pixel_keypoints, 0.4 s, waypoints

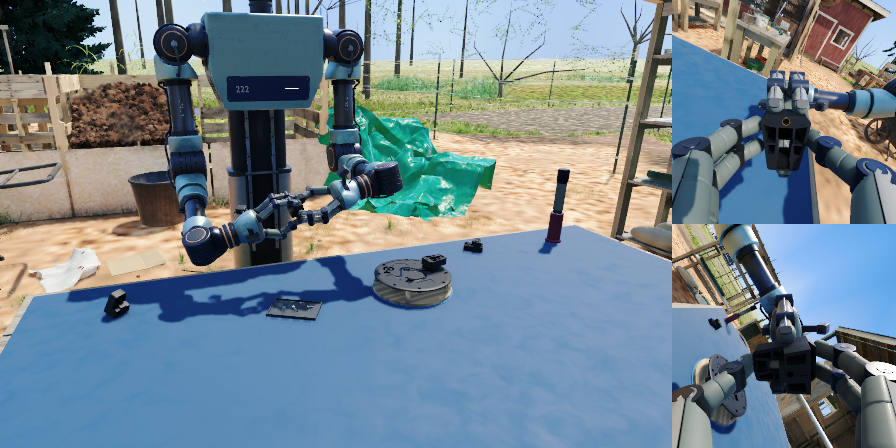R -100 -29 1128, 91 -35 21, -11 -71 -70, 50, tips 0 -34 145, 12 34 146, -12 34 146. L -84 -37 1128, -92 34 -21, -39 -61 69, 37, tips 0 28 146, 12 -27 147, -12 -26 147. Base. Camera 1289, 0 -95 -32

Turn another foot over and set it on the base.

R411506500461493496457467504t500525493i500478495m500479495 L509451500462470494468483506t500473489i500520493m500520494 B500500500
